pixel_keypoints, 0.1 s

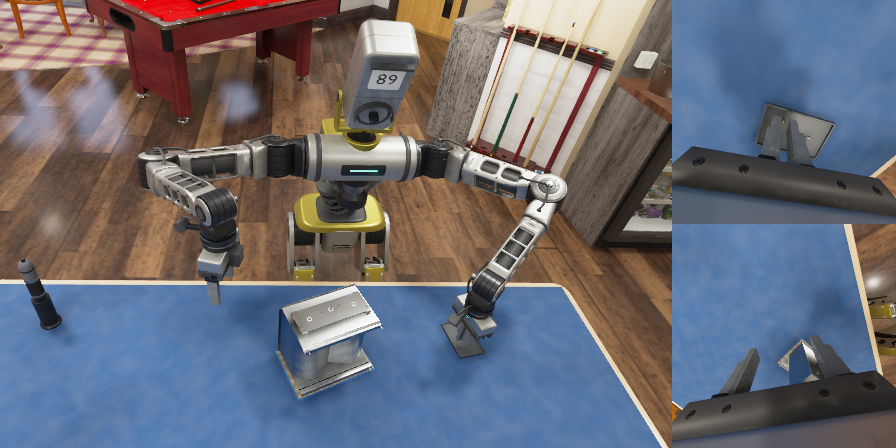R -240 129 966, -10 77 63, 15 -61 78, 72. L 334 304 1204, -11 76 64, -36 -63 69, 10. Base. Camera 1759, 11 -77 -63

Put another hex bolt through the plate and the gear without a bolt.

R383527500380612503393569498 L639630508623666508628680507 B500500500
